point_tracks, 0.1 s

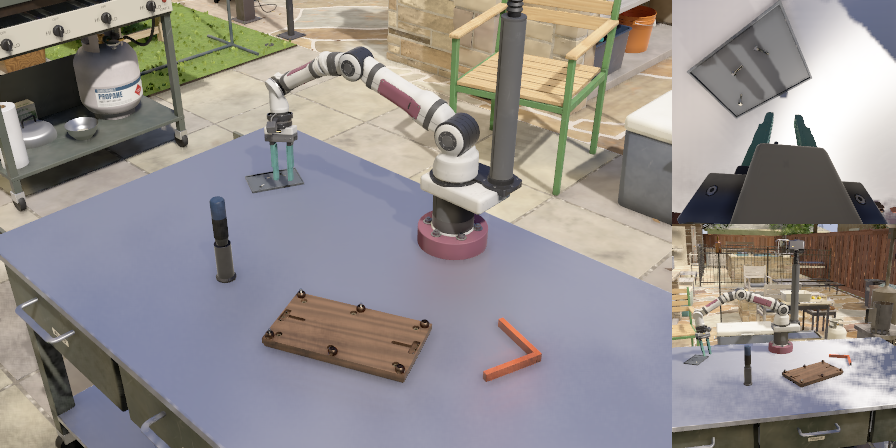R -143 -131 2258, 4 95 32, 95 6 -30, 30. Camera 1114, -3 -85 -52
0: (279.8, 131.5, 2.219)
1: (273.9, 174.4, 2.265)
2: (291.1, 175.3, 2.250)

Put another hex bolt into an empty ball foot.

0: (281.0, 126.7, 2.259)
1: (274.2, 167.0, 2.317)
2: (289.4, 170.0, 2.294)
